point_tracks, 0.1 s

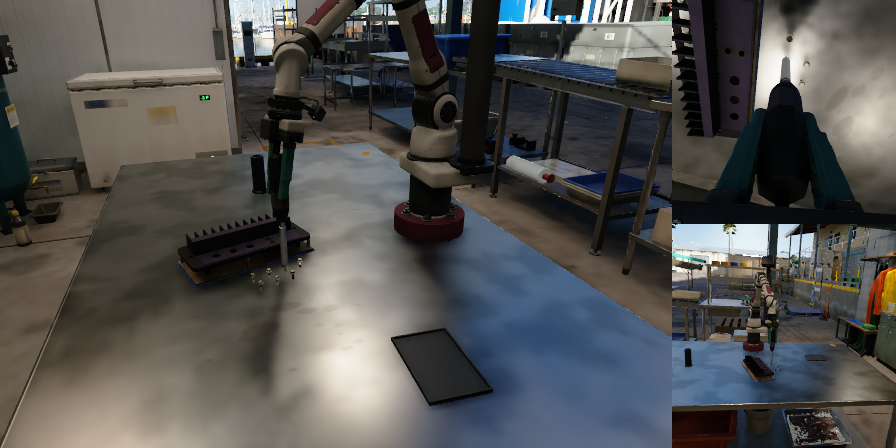R -113 -65 907, -13 95 28, 62 30 -72, 33. Camera 480, -2 -92 -40
0: (282.5, 126.6, 0.873)
1: (269.4, 186.0, 0.926)
2: (283.9, 192.7, 0.888)

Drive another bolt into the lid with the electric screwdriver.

0: (282.5, 127.1, 0.874)
1: (273.8, 188.5, 0.915)
2: (279.3, 191.1, 0.900)
